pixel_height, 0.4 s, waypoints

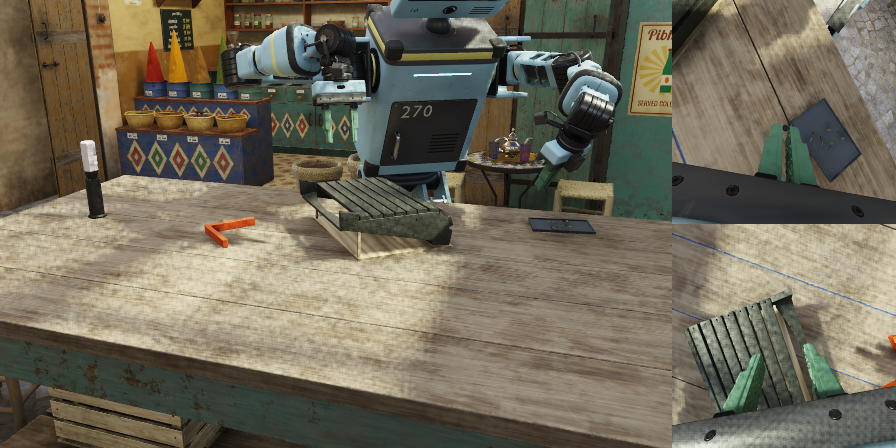R 10 243 1330, 6 97 -26, -97 -1 -23, 44. L 478 358 1366, -23 84 49, 82 -10 56, 6. Base. Camera 498, 0 32 95, 100 1 0

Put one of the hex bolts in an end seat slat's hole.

R339137255500499500500 L541181140500501500494 B506454458
